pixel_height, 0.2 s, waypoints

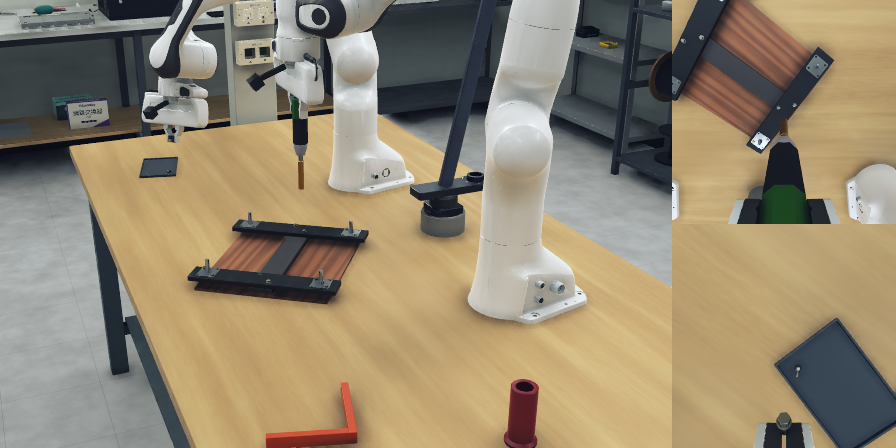R -441 691 2245, -8 97 -24, -86 5 50, 3. L -83 491 1782, -2 100 0, -38 0 93, 30. Camera 789, 0 39 92, 100 1 0

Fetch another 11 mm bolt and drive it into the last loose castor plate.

R177140105484490506497 L276097323500500500471
